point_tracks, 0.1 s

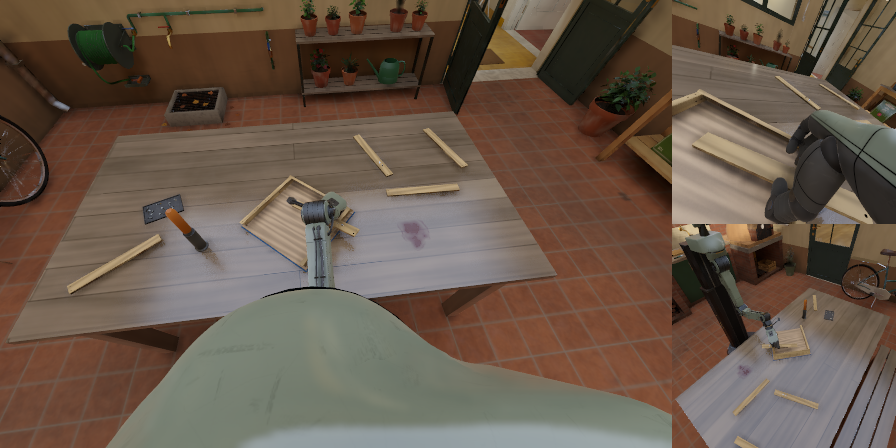R -40 -34 952, -18 40 90, 57 -70 43, 28, tips 22 24 129, 22 88 130, 8 53 89, -13 48 80. Base. Head -12 57. Camera 836, 0 -55 -84
0: (329.6, 198.4, 0.844)
1: (320.7, 218.3, 0.941)
2: (328.1, 209.6, 0.962)
3: (0.022, 0.024, 0.129)
4: (0.022, 0.088, 0.130)
5: (0.008, 0.053, 0.089)
6: (-0.013, 0.048, 0.080)
base: (0.000, 0.000, 0.000)
head: (-0.216, 0.990)

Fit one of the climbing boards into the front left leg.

0: (329.5, 196.4, 0.835)
1: (320.6, 216.6, 0.933)
2: (328.0, 207.9, 0.953)
5: (0.008, 0.052, 0.088)
